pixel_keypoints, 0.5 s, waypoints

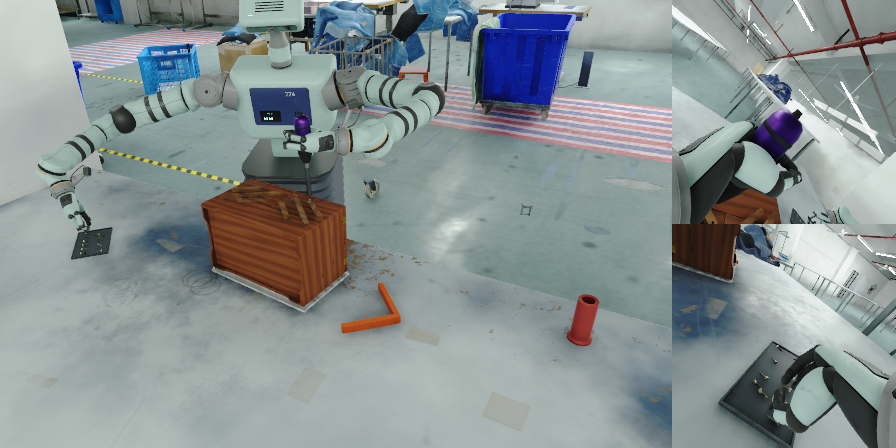R -720 12 1501, 37 76 53, 26 46 -85, 3, tips 15 28 90, 15 51 92, 6 37 62. L -117 -200 1157, -89 -23 39, 45 -45 77, 0, tips 14 -26 104, 16 -32 99, 5 -37 70. Base. Camera 750, -4 -87 -49

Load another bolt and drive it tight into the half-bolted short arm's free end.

R230461505257506506255513501t500501500i500500500m500500500 L495379500450364500445368500t504480493i503514490m500501492 B500500500
